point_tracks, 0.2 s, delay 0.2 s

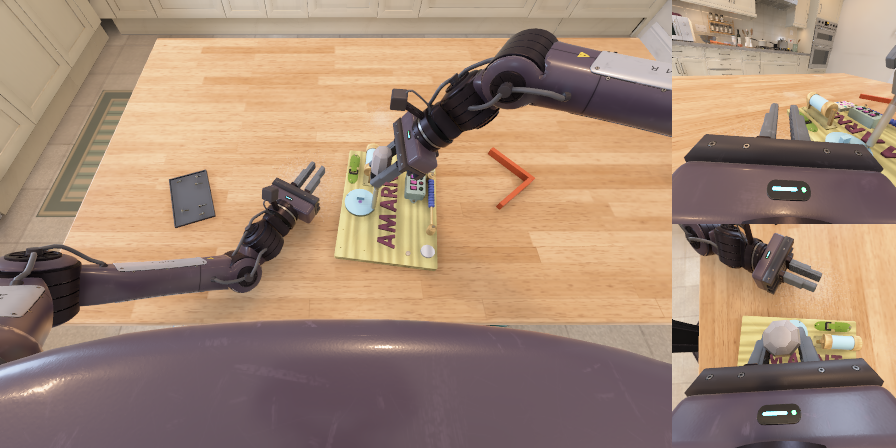R 81 -102 596, -58 38 72, 0 -88 47, 34. L -46 -125 702, 50 -77 40, 87 44 -23, 16. Base. Head 0 62. Camera 642, 0 -47 -88
0: (423.9, 135.3, 0.510)
1: (376.9, 182.5, 0.584)
2: (375.1, 160.4, 0.609)
10: (286.1, 207.9, 0.654)
11: (321.6, 172.2, 0.697)
12: (308.6, 166.1, 0.706)
base: (0.000, 0.000, 0.000)
head: (-0.001, 1.082)

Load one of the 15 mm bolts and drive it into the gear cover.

0: (424.4, 134.1, 0.507)
1: (376.6, 174.5, 0.589)
2: (375.9, 166.3, 0.599)
10: (286.1, 208.0, 0.654)
11: (321.7, 172.2, 0.697)
12: (308.6, 166.1, 0.705)
head: (0.000, 1.080)
